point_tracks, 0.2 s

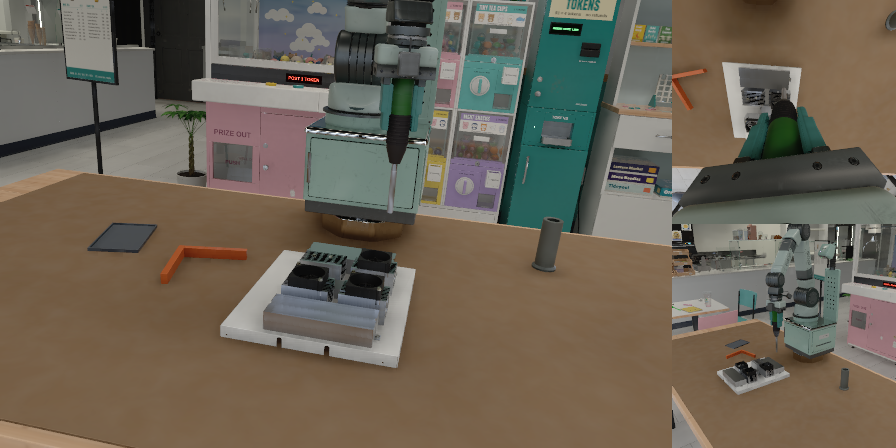R 105 -169 909, -6 94 33, 100 4 6, 37. Camera 428, 7 -94 -33
0: (405.4, 46.4, 0.870)
1: (380.8, 120.8, 0.907)
2: (414.8, 122.7, 0.911)

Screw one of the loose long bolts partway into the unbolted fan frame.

0: (376.1, 49.2, 0.854)
1: (362.8, 125.1, 0.894)
2: (375.6, 126.2, 0.893)
